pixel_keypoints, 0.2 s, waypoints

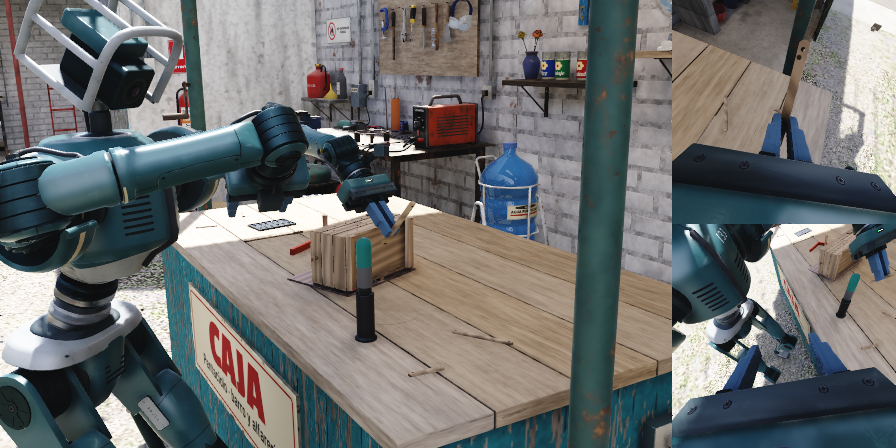R -119 -27 1053, -23 39 89, 95 -10 29, 67. L 107 10 1380, 46 78 -42, -80 17 -57, 10. Base. Camera 599, -3 -97 -24

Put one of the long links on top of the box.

R434439497402482507455476499 L521447491542513481552511477 B500500500
